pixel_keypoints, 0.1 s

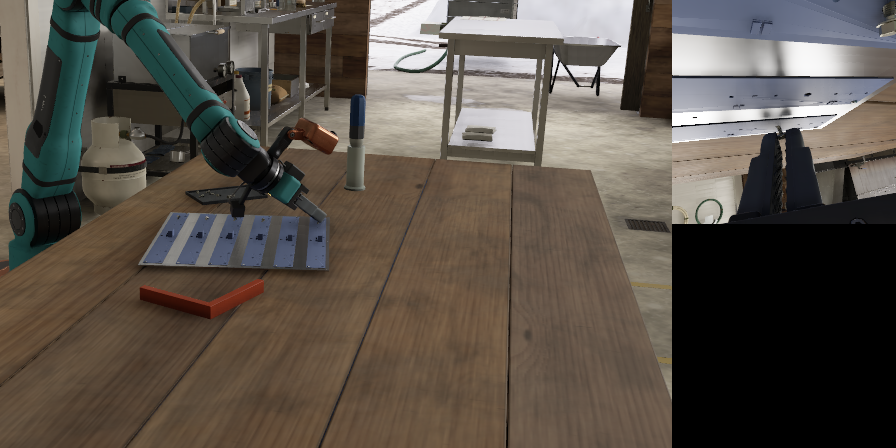R -36 -19 1721, 67 52 52, -45 -27 85, 5. Base. Camera 502, 3 -96 -29

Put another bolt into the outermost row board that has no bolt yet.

R436433500482486502477482499 B500500500
